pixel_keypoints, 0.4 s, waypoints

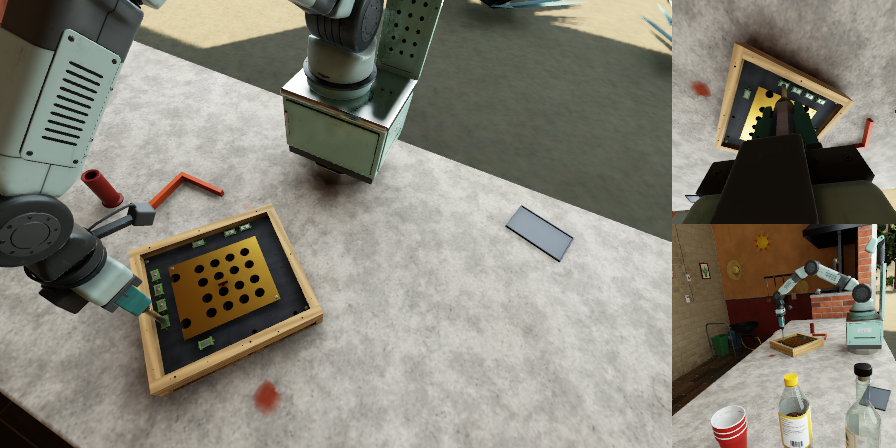R -312 113 459, -7 54 84, -88 -42 20, 29. Camera 644, 6 -54 -84

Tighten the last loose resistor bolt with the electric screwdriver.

R247562512300617516291608503
